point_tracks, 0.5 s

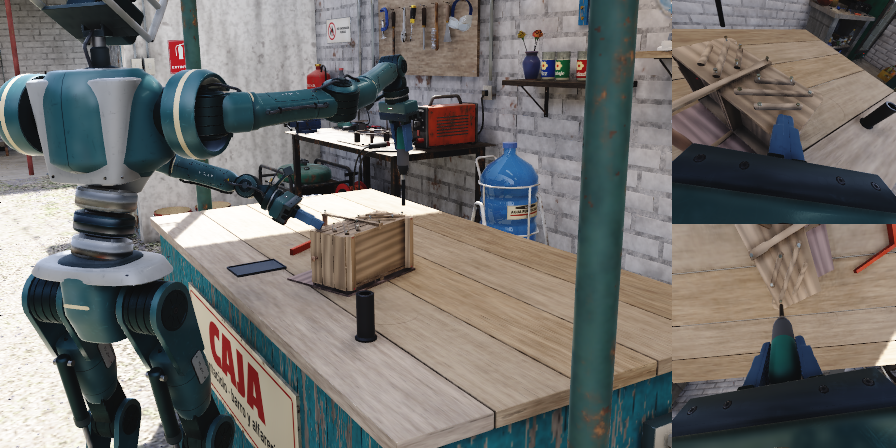R 180 -210 1864, 17 93 33, -57 -18 80, 32. L -46 0 1800, 88 47 -8, -22 25 -94, 0. Base. Camera 599, -3 -97 -24
0: (396.1, 100.2, 1.824)
1: (408.8, 145.4, 1.843)
2: (396.3, 143.7, 1.885)
10: (276.6, 201.3, 1.809)
11: (316.2, 224.0, 1.790)
12: (318.1, 222.1, 1.809)
base: (0.000, 0.000, 0.000)

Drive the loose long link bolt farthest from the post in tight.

0: (404.6, 104.9, 1.825)
1: (409.4, 150.2, 1.856)
2: (404.5, 149.1, 1.872)
10: (276.7, 201.5, 1.809)
11: (316.2, 224.4, 1.791)
12: (318.0, 222.5, 1.809)
